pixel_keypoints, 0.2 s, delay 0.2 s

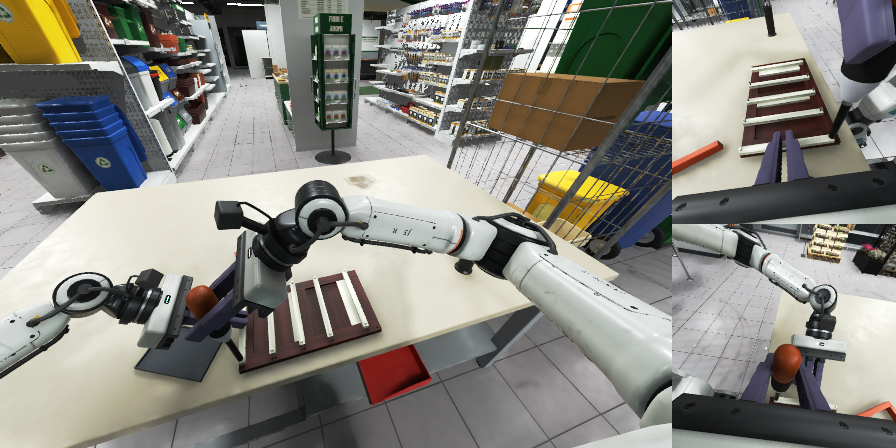R -210 147 348, -73 64 23, -28 -59 76, 36. L -214 214 506, 72 39 57, 28 59 -76, 8. Base. Head -16 38. Camera 518, 0 -79 -61

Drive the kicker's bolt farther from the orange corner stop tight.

R415574511364650550366633473 L345628504404652498405631508 B500500500 E501500
